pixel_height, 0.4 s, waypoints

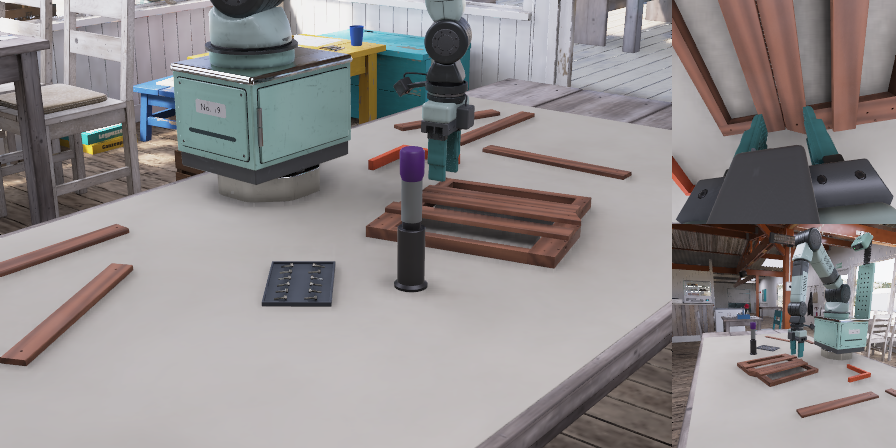R 177 511 1659, -1 100 1, -47 1 -88, 46. Camera 583, -1 34 94, 100 1 0

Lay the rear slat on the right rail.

R466145073499515499500
